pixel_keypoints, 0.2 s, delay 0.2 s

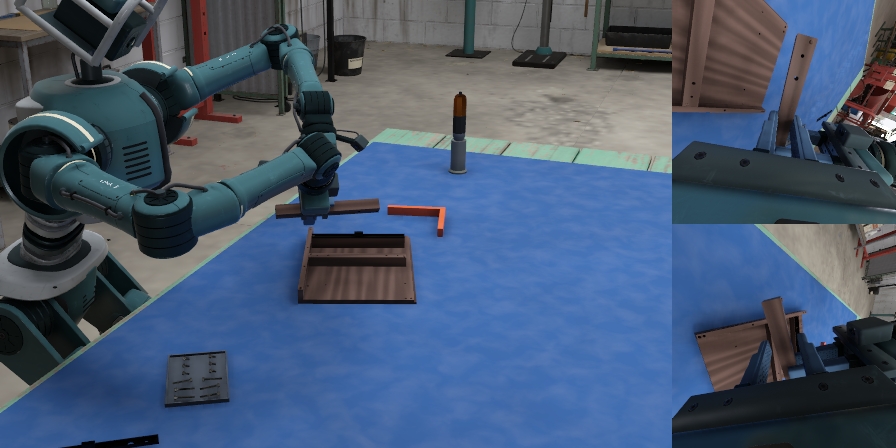R -52 -29 1673, -11 40 91, -11 -92 38, 38. L -16 -38 1688, 12 92 -38, 10 -39 -91, 18. Base. Camera 747, -1 -93 -37

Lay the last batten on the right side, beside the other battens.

R477429495 L483383500492465505490471495 B500500500
